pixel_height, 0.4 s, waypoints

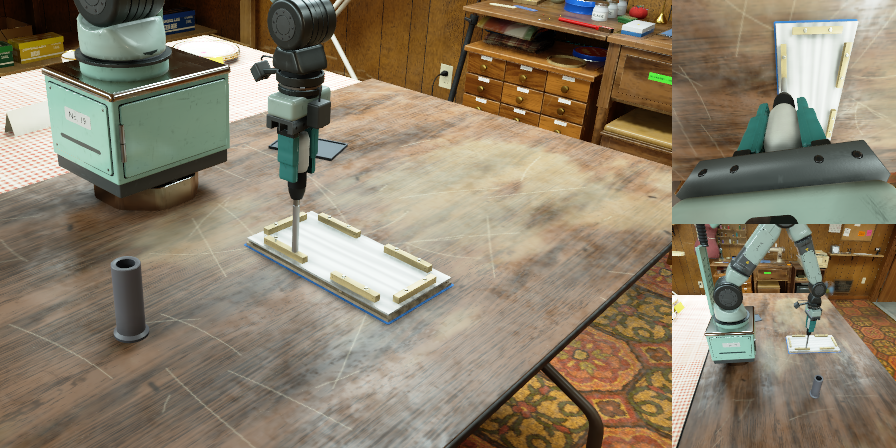R -36 484 1115, 0 100 0, 56 0 83, 35. Camera 655, 2 46 89, 100 -5 0

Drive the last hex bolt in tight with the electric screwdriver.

R290151192500500500490
